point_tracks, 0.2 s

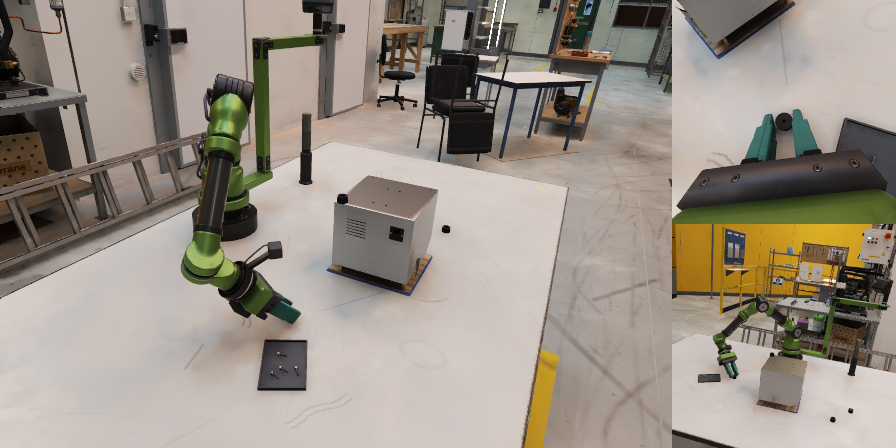R -94 169 874, 57 49 66, 53 41 -75, 26. Camera 563, 5 -89 -45
0: (243.8, 284.9, 0.794)
1: (281.8, 303.1, 0.891)
2: (292.2, 316.0, 0.857)

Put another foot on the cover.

0: (243.6, 284.9, 0.794)
1: (282.6, 304.3, 0.887)
2: (291.0, 314.7, 0.860)
